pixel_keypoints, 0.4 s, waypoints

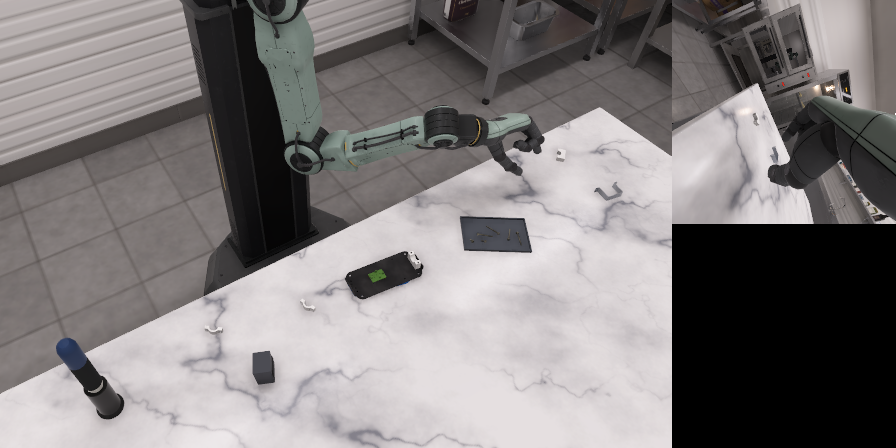R 442 -153 1322, 63 64 44, 67 -74 10, 30, tips 20 22 149, 20 90 150, 7 52 90, -13 49 80. Camera 996, 0 -65 -76

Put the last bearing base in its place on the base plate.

R682328541709388527714366539t500500500i500500500m500500500r500500500
